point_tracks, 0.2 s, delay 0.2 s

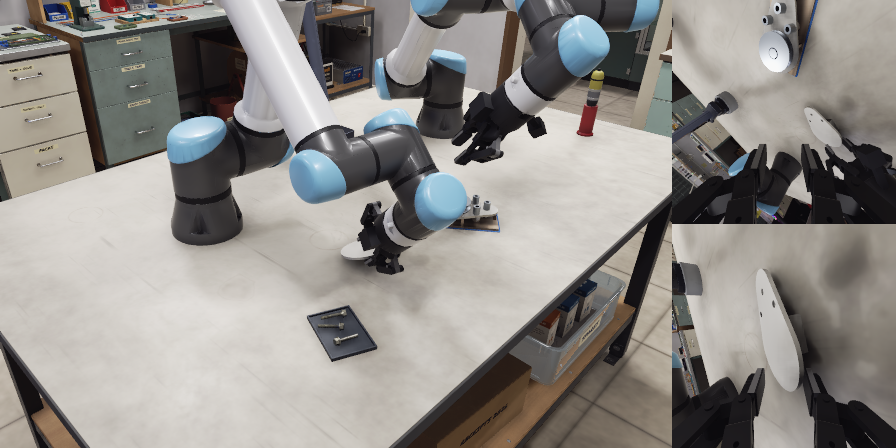R 64 44 1096, -32 29 90, 31 93 -19, 40. L 234 -142 1062, -45 44 78, 3 88 -48, 36. Camera 628, 0 -87 -50
0: (395.3, 228.9, 0.987)
1: (363.8, 231.6, 1.101)
2: (373.9, 261.6, 1.090)
10: (508.6, 106.3, 0.969)
11: (465.7, 158.0, 1.048)
12: (461.6, 133.0, 1.075)

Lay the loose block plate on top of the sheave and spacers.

0: (392.3, 230.0, 0.995)
1: (361.4, 232.7, 1.109)
2: (371.4, 262.5, 1.098)
10: (508.7, 106.3, 0.969)
11: (465.7, 158.0, 1.048)
12: (461.7, 133.0, 1.075)
